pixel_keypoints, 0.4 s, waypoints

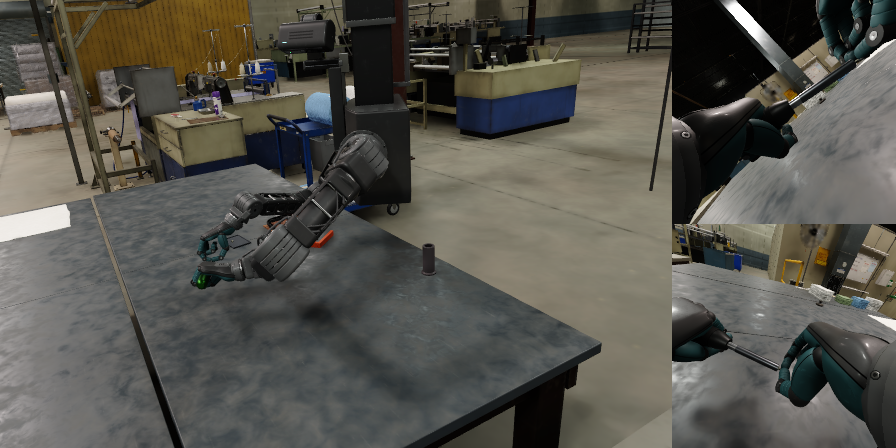R -398 125 1605, -6 100 -2, -99 -6 -15, 0, tips 18 39 106, 19 52 108, 7 45 63, -10 43 56. L -414 199 1476, -62 77 14, 78 60 18, 0, tips 35 -64 103, 20 -38 68, 5 -37 67, -10 -34 61. Base. Camera 772, -8 -93 -36

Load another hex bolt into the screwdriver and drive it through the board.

R376502499379557500372558500t500504498i500496498m500500500r500500500 L383552499362602500356596500t499499500i501491489m501491492r499492494
